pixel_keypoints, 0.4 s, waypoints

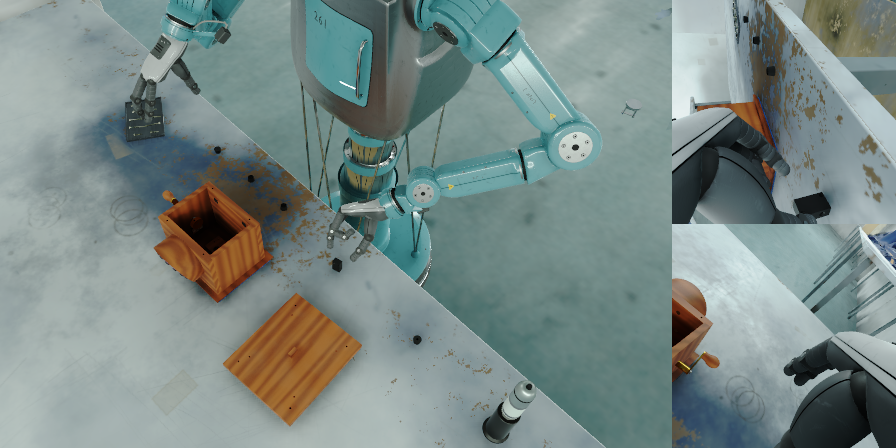R -334 -247 1147, -1 60 80, -74 54 -41, 96, tips 15 -12 123, 21 106 124, 4 106 125. L 15 54 1207, -39 90 22, 84 44 -32, 27, tips 15 -18 124, 15 -76 125, 6 -43 74. Base. Camera 1042, 1 -59 -80

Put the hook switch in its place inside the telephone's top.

R321243500 L524477503510558504495546502t500499500i500502500m500499500
